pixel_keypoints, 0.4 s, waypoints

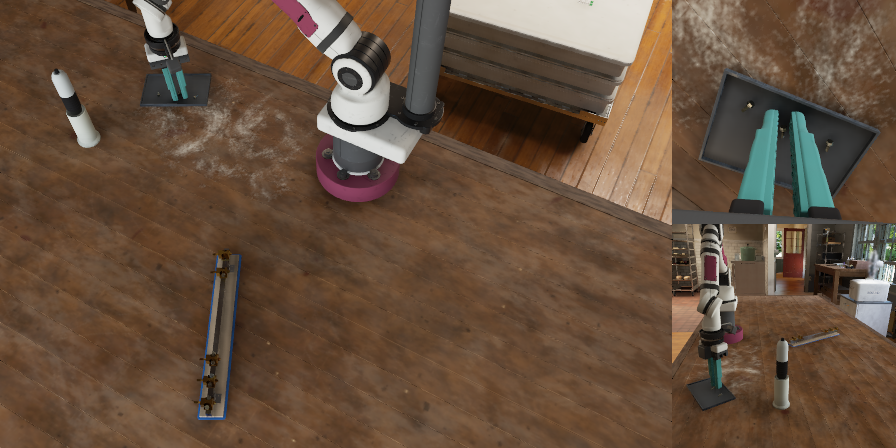R -346 -288 1475, 1 55 84, -95 26 -15, 10. Camera 1848, -1 -55 -84

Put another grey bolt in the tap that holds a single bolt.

R331242500349302500338305500
